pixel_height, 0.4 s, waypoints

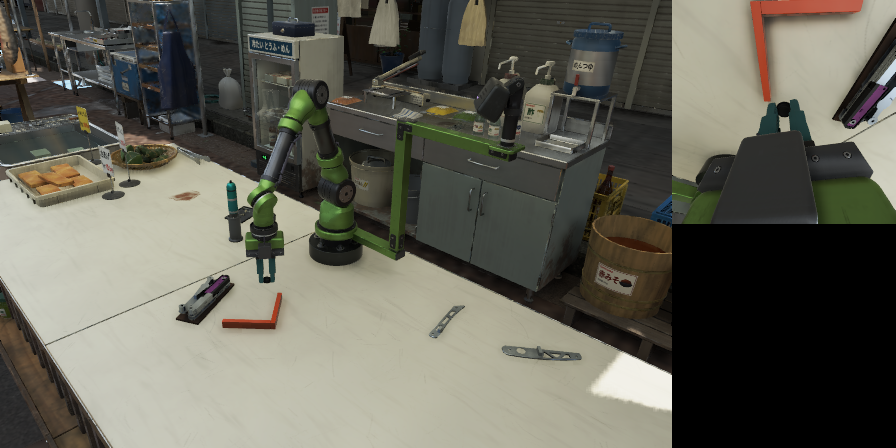R -175 707 1104, 0 100 -1, -99 0 -13, 18. Camera 785, 0 45 89, 100 -1 0

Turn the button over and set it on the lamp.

R236269086500442501494
